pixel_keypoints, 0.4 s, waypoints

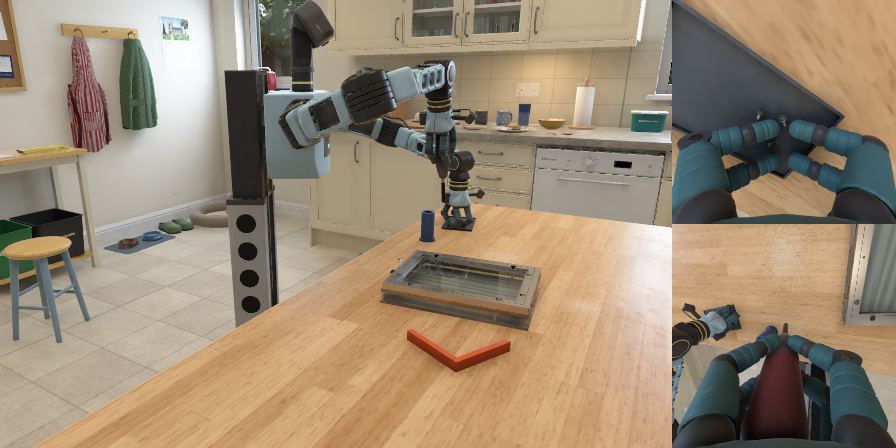R 277 -171 1344, 14 87 48, -48 48 -73, 6, tips 20 -10 129, 19 12 128, -19 9 128, -19 -11 129. L 390 17 1669, 1 96 28, 24 27 -93, 7, tips 19 12 109, 19 -12 109, -19 -12 109, -19 12 109. Base. Camera 485, -1 -96 -28

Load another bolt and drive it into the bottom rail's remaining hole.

R607330517609393517608396522t498509496i502480490m502486494r502520490 L620454500621510498615505503t500500501i500499501m500499500r500502501 B500500500
